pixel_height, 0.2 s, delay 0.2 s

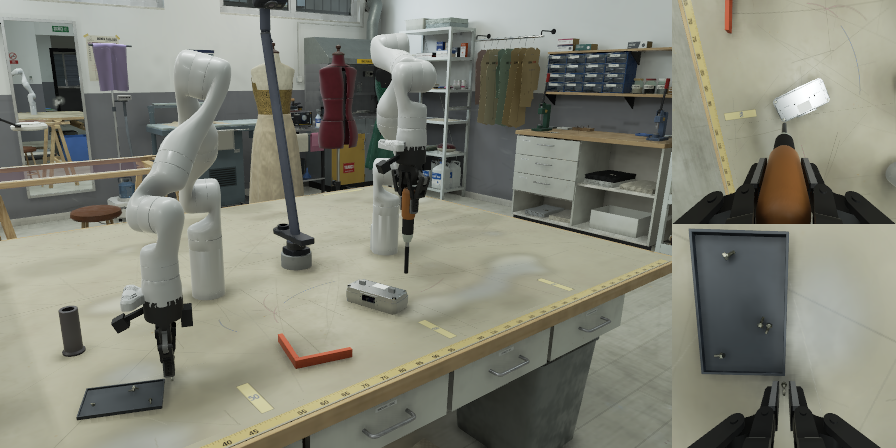R -337 558 968, 0 100 0, -27 0 96, 10. L 187 311 1335, 0 100 0, -47 0 88, 36. Camera 599, 0 27 96, 100 0 0

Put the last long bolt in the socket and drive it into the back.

R168364037500500500500 L408201289500500500484
